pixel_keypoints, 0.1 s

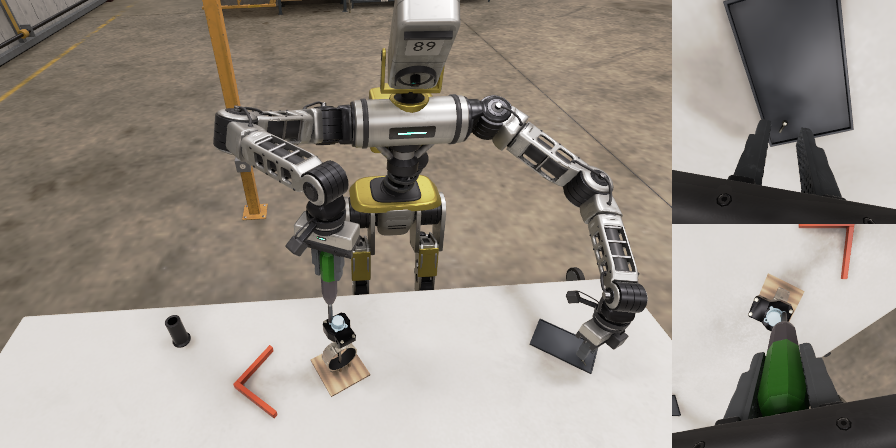R -15 92 787, 2 76 65, -93 -23 30, 30. L 620 313 981, 2 76 65, 89 -31 34, 26. Base. Camera 944, -3 -76 -65

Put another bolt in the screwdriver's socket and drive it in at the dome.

R490502503496572509487568498 L769644500
